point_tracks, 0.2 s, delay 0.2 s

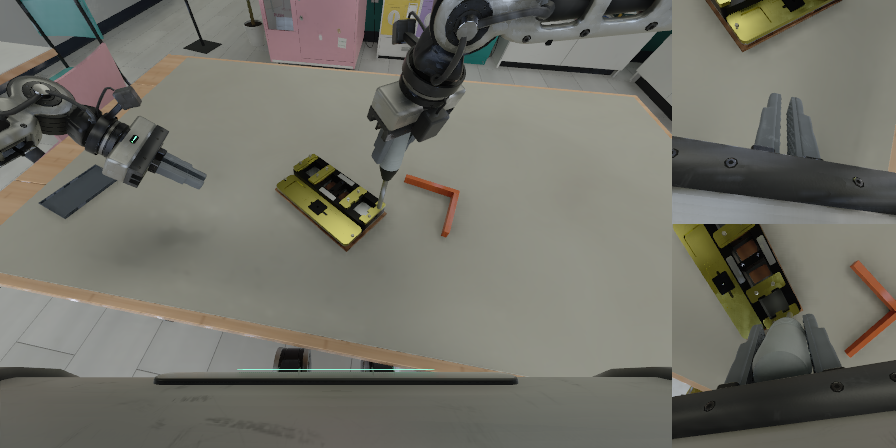R 91 -124 407, -13 34 93, 87 -41 27, 37. L -270 -87 471, 71 39 59, 0 84 -55, 8. Base. Head 0 57. Camera 465, 0 -55 -84
0: (422.4, 87.7, 0.295)
1: (375.0, 155.1, 0.399)
2: (402.7, 143.9, 0.415)
10: (120.2, 142.1, 0.400)
11: (193.9, 183.7, 0.463)
12: (198.4, 173.1, 0.479)
base: (0.000, 0.000, 0.000)
head: (0.000, 0.994)

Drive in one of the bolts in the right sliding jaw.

0: (421.1, 92.5, 0.300)
1: (378.4, 156.3, 0.406)
2: (398.4, 148.1, 0.418)
10: (120.6, 142.1, 0.401)
11: (194.0, 183.8, 0.464)
12: (198.7, 172.9, 0.480)
